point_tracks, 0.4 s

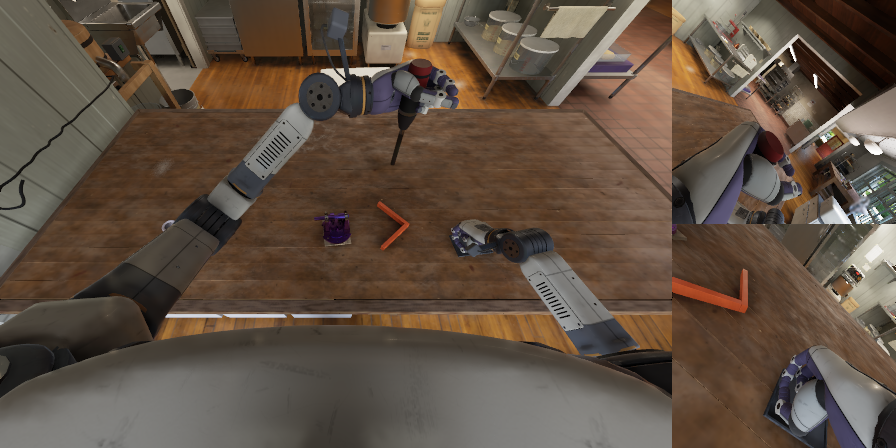R 391 65 720, 0 53 85, -17 -84 52, 0, tips 17 41 106, 20 50 107, 7 45 63, -10 43 57, -22 41 51. L 192 -215 364, 85 44 -28, -52 74 -42, 9, tips 16 -16 126, 20 -37 117, 6 -43 77, -10 -39 76, -22 -36 73. Base. Head 0 58. Camera 656, 0 -53 -85
0: (476.6, 223.7, 0.618)
1: (458.0, 246.1, 0.714)
2: (455.2, 240.6, 0.725)
3: (0.017, 0.041, 0.106)
4: (0.020, 0.050, 0.107)
5: (0.007, 0.045, 0.063)
6: (-0.010, 0.043, 0.057)
7: (-0.022, 0.041, 0.051)
10: (385.6, 72.3, 0.398)
11: (450.4, 95.5, 0.358)
12: (455.8, 86.7, 0.370)
13: (0.016, -0.016, 0.126)
14: (0.020, -0.037, 0.117)
15: (0.006, -0.043, 0.077)
16: (-0.010, -0.039, 0.076)
17: (-0.022, -0.036, 0.073)
base: (0.000, 0.000, 0.000)
head: (0.002, 1.013)

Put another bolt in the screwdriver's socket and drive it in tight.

0: (481.6, 217.8, 0.612)
1: (463.3, 243.4, 0.704)
2: (458.0, 237.3, 0.716)
3: (0.018, 0.034, 0.106)
4: (0.019, 0.062, 0.108)
5: (0.006, 0.044, 0.074)
6: (-0.010, 0.040, 0.065)
7: (-0.021, 0.039, 0.059)
10: (386.0, 71.6, 0.397)
11: (451.1, 94.9, 0.358)
12: (456.0, 86.9, 0.369)
13: (0.017, -0.018, 0.126)
14: (0.020, -0.036, 0.118)
15: (0.006, -0.043, 0.073)
16: (-0.010, -0.041, 0.066)
17: (-0.021, -0.039, 0.059)
head: (0.004, 1.013)
